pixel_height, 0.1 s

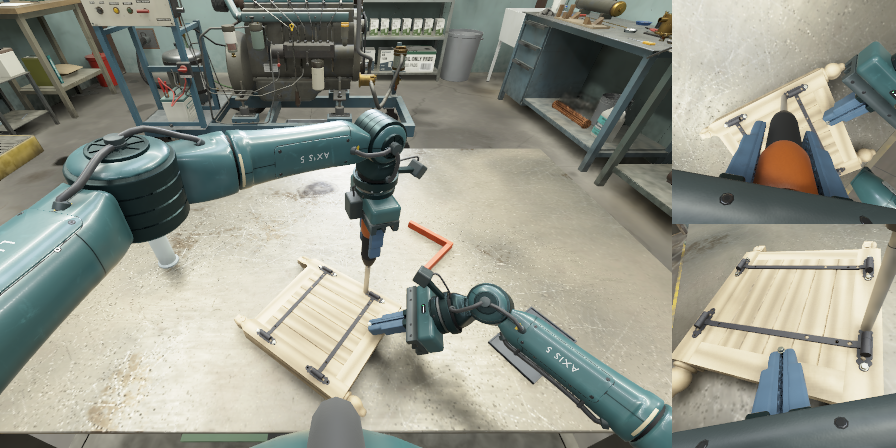R 77 537 318, -81 56 15, 18 0 98, 2. L 63 399 408, 2 100 1, 26 0 -97, 37. Base. Head 0 41. Camera 582, 0 66 76, 100 0 0

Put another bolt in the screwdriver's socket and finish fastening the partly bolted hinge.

R376327042500500499498 L369243178500501500490
